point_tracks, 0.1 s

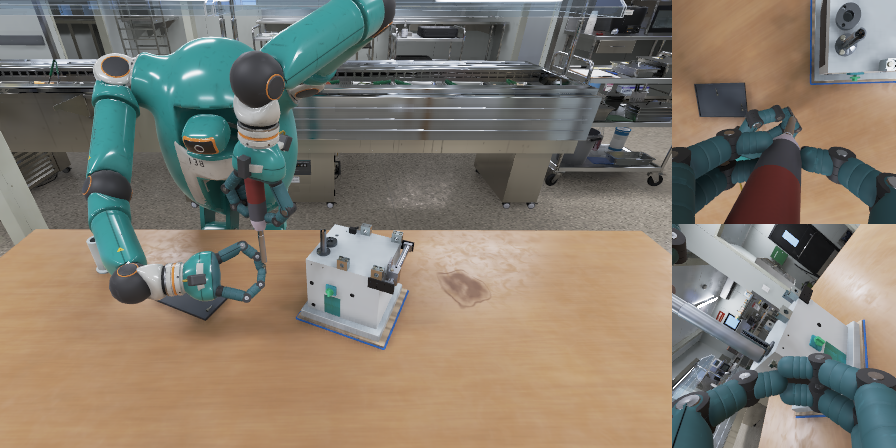R -132 87 708, 98 -8 21, 10 99 -9, 0, tips 0 -6 128, 12 4 130, -12 4 130. L -131 -10 643, -11 78 62, 86 38 -33, 21, tips 0 19 129, 12 -17 130, -12 -21 129. Base. Camera 607, 0 -84 -54
0: (199.5, 275.6, 0.683)
1: (265.3, 263.7, 0.709)
2: (266.2, 274.2, 0.707)
3: (0.000, -0.006, 0.128)
4: (0.012, 0.004, 0.130)
5: (-0.012, 0.004, 0.130)
10: (258.2, 155.3, 0.569)
11: (268.9, 221.8, 0.636)
12: (250.1, 212.9, 0.650)
13: (0.000, 0.019, 0.129)
14: (0.012, -0.017, 0.130)
15: (-0.012, -0.021, 0.129)
base: (0.000, 0.000, 0.000)

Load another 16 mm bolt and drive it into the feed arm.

0: (199.5, 275.5, 0.683)
1: (265.3, 263.6, 0.709)
2: (266.2, 274.1, 0.707)
4: (0.012, 0.003, 0.130)
5: (-0.012, 0.003, 0.129)
10: (258.2, 157.8, 0.572)
11: (265.4, 222.2, 0.641)
12: (253.4, 216.5, 0.650)
13: (0.000, 0.007, 0.122)
14: (0.012, -0.006, 0.125)
15: (-0.012, -0.010, 0.124)
